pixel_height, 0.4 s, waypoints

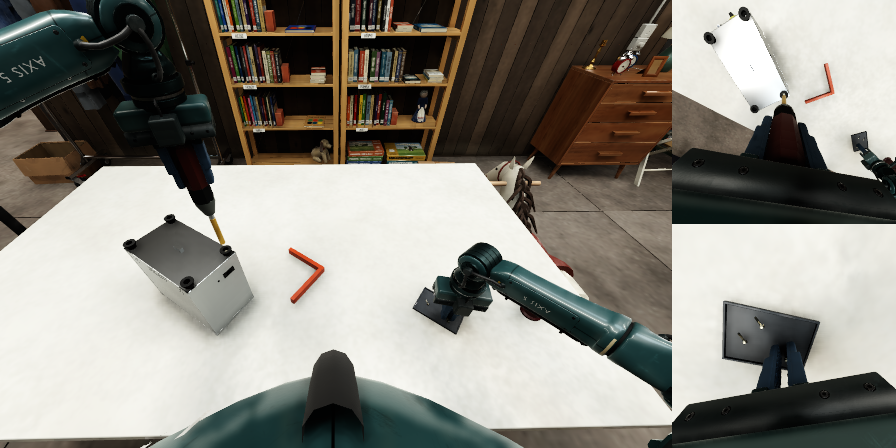R 280 608 317, 0 100 0, 98 0 -20, 9. L -237 242 370, -1 100 0, 94 1 34, 34. Base. Camera 623, 0 69 73, 100 0 0

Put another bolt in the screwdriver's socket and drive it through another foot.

R447313015500500501491 L193176383500499500466 B500500500
